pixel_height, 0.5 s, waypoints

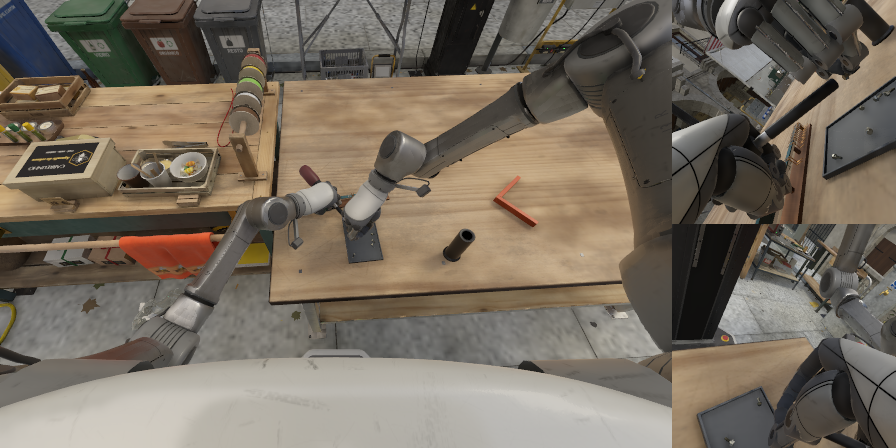R 65 614 349, 0 100 -1, -77 0 -64, 0, tips 19 45 123, 20 56 123, 7 49 68, -11 46 60. L -10 647 461, 23 88 42, -81 41 -42, 0, tips 23 -68 113, 22 -45 68, 5 -43 69, -11 -41 64. Base. Head 0 58. Camera 682, 0 85 53, 100 0 0

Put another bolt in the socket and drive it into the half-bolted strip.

R359231070500515505500t500507497i501495497m500499501r500499501 L332205036498501500500t501497498i500500499m501497498r501499498 B500500500
